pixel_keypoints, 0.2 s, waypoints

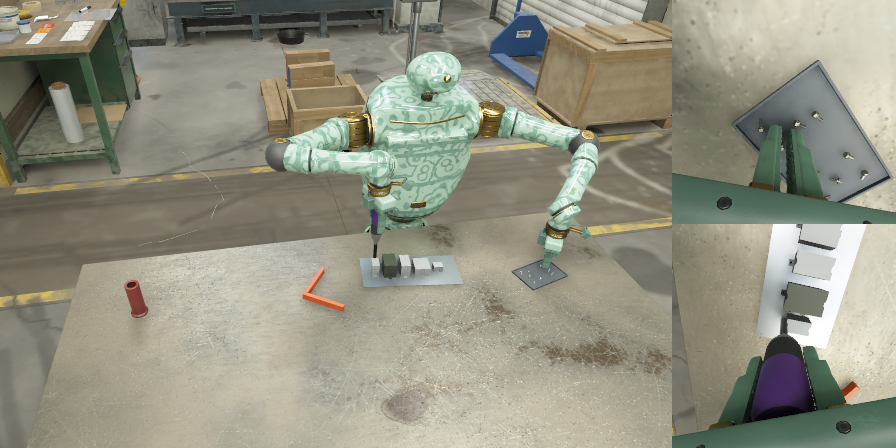R 123 4 1539, -1 81 59, 47 52 -71, 37. L 676 127 1639, -1 81 59, -39 54 -74, 7. Base. Camera 1090, 1 -80 -59

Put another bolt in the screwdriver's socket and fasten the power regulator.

R542452500536496497542507504 L717515502706564499708553504 B500500500
